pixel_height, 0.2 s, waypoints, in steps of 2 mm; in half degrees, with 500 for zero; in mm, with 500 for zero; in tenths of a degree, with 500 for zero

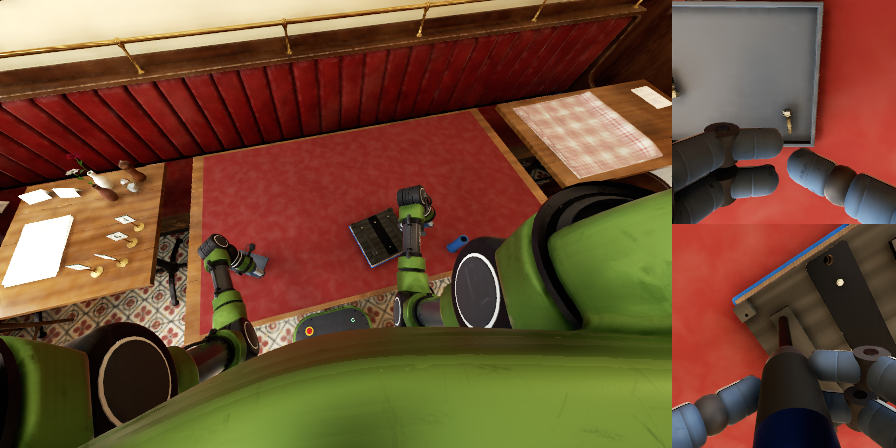R 310 828 391, -2 100 0, -100 -2 3, 19, tips 0 -17 127, 12 21 130, -12 16 129. L -345 938 241, 0 100 0, 94 0 -35, 3, tips 0 10 130, 12 -9 130, -12 -10 130. Base. Camera 1738, 0 89 45, 100 0 0

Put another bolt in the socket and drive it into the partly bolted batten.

R410229450500500500484t500508496i500490496m500495498 L253271400500500500501t500500500i500500500m500500500 B500500500
